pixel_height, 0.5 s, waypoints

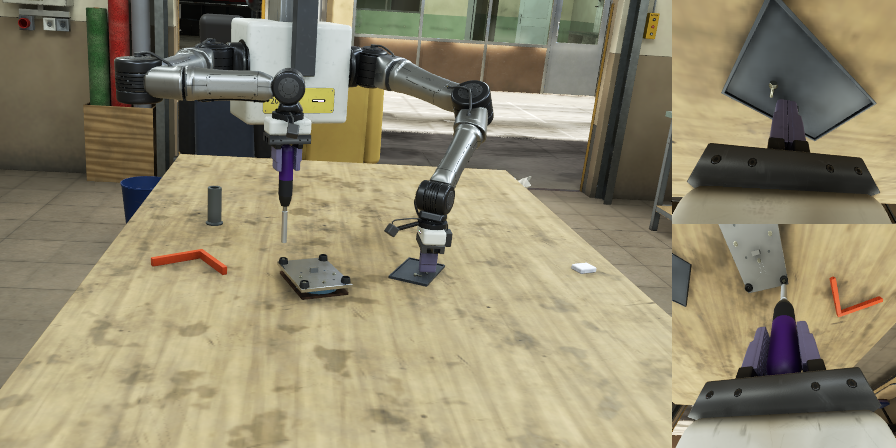R -89 369 1555, 1 100 0, -94 1 -35, 32. L 257 609 1597, 0 100 1, -4 -1 100, 0. Base. Camera 633, 2 31 95, 100 -6 0

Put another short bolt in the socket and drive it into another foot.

R286163266501501500468 L429256050500500490513 B500500500
